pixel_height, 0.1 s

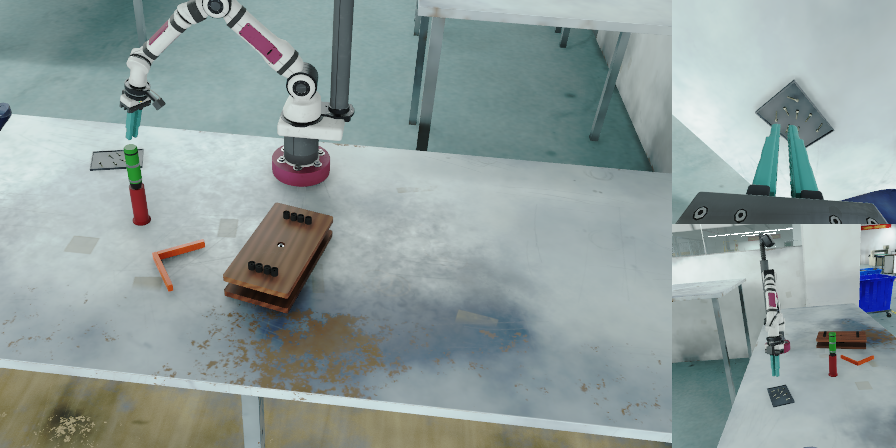R -547 1105 1803, -23 97 5, -58 -9 -81, 10. Camera 1191, 2 62 79, 100 -4 0

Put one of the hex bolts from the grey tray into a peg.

R134138070493533492500
